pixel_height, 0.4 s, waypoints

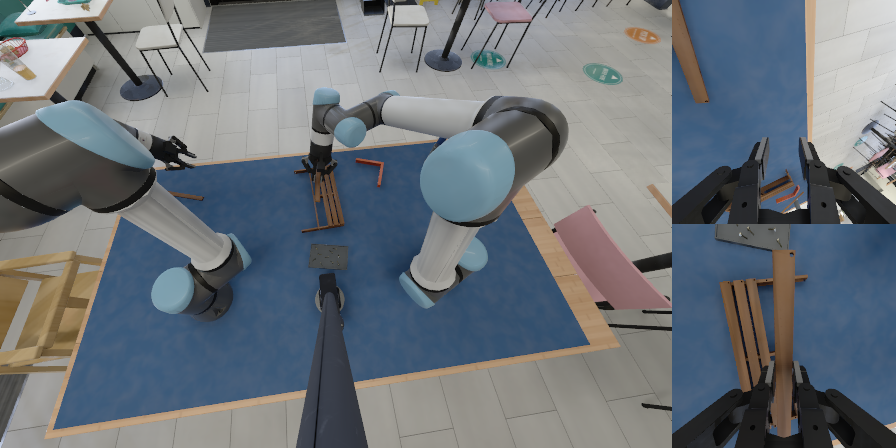R -68 690 530, -15 95 -26, -99 -16 -1, 18. L -586 697 615, 38 87 31, 3 -34 94, 34. Camera 843, 0 90 43, 100 0 0

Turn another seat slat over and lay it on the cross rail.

R317191102529484466490 L154170127476509535500
